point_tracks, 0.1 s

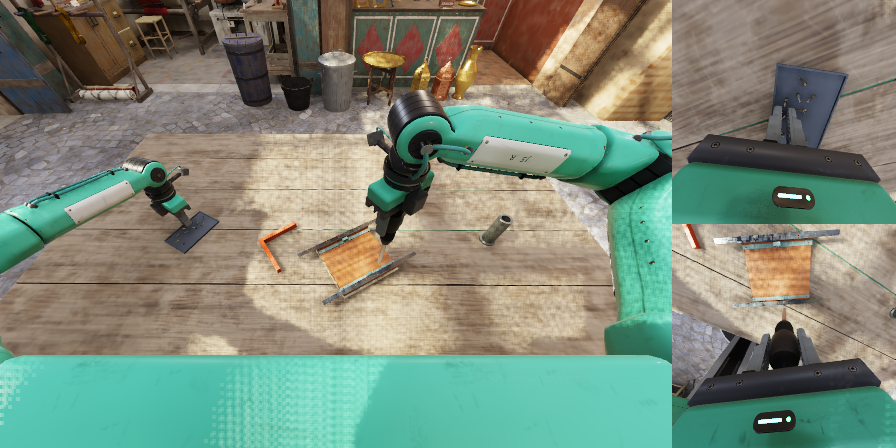R 109 0 475, 0 62 79, 81 -47 36, 38. L -505 -9 784, 0 61 79, 86 41 -31, 8. Base. Head 0 52. Camera 643, 0 -61 -79
0: (401.7, 177.7, 0.380)
1: (378.1, 229.8, 0.464)
2: (398.7, 216.7, 0.485)
10: (163.9, 194.9, 0.689)
11: (187.2, 221.9, 0.780)
12: (181.8, 218.6, 0.788)
base: (0.000, 0.000, 0.000)
head: (0.000, 0.908)

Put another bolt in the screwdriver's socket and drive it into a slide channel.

0: (401.8, 177.3, 0.379)
1: (380.0, 228.4, 0.465)
2: (397.1, 217.4, 0.483)
10: (166.6, 196.7, 0.699)
11: (189.4, 223.3, 0.789)
12: (183.9, 219.8, 0.798)
head: (0.002, 0.908)
